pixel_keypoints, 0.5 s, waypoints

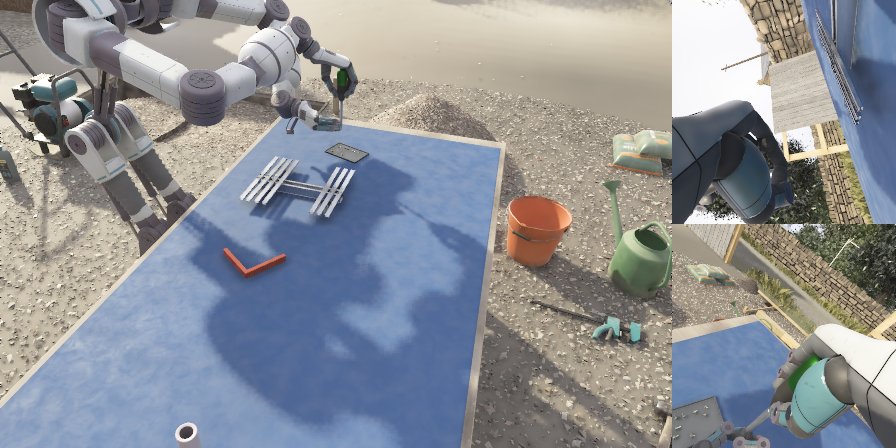R 17 -454 1763, 16 80 58, 99 -15 -6, 16, tips 24 41 153, 33 77 155, 9 77 154. L 22 -349 1840, 98 18 8, -1 -35 94, 0, tips 24 -51 133, 28 -66 135, 9 -55 83. Base. Camera 968, 2 -81 -59

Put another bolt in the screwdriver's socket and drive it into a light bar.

R498249503501301501507301499t501523492i499488496m499490496 L472344500t501496498i501503499m500500500 B500500500
